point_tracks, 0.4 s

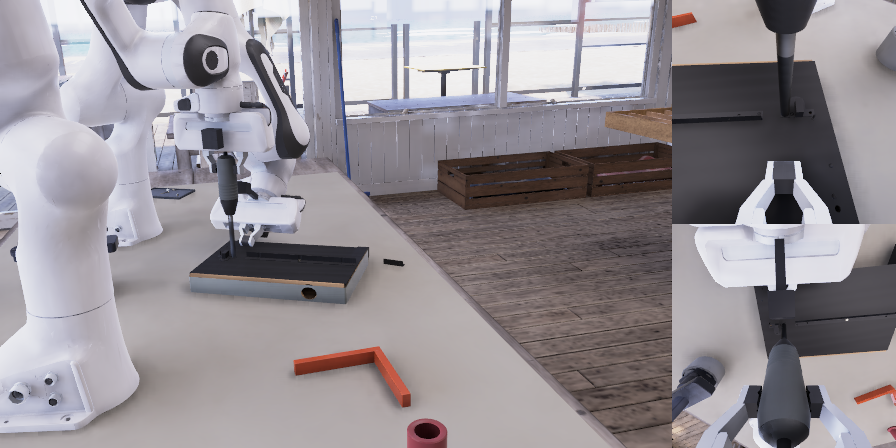R -214 -111 1209, 4 95 31, 94 7 -33, 38. L -189 34 1318, -22 79 -57, -95 -6 29, 0. Camera 486, -4 -95 -31
0: (219.7, 104.0, 1.172)
1: (212.6, 165.4, 1.219)
2: (238.7, 166.6, 1.200)
10: (262.5, 195.6, 1.386)
11: (242.1, 238.7, 1.320)
12: (250.7, 239.3, 1.315)

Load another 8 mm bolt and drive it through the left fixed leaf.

0: (218.3, 88.4, 1.163)
1: (219.4, 151.2, 1.203)
2: (228.5, 151.6, 1.197)
10: (262.4, 196.2, 1.386)
11: (241.4, 239.2, 1.321)
12: (251.1, 239.9, 1.315)
